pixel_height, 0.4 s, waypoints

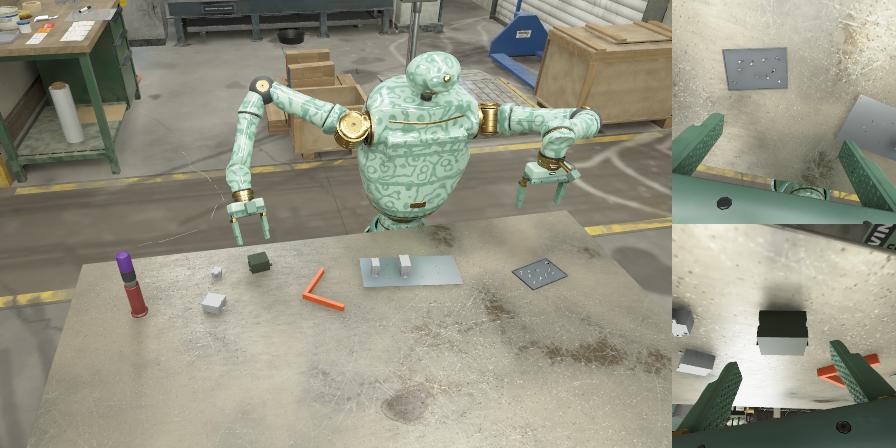R -254 1006 1284, 24 78 -57, 82 15 55, 84. L 588 811 1216, 0 100 0, -98 0 -20, 110. Base. Camera 1090, 1 59 80, 100 -1 0

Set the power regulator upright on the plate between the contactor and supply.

R253239072496519480500 L537200279 B500500500
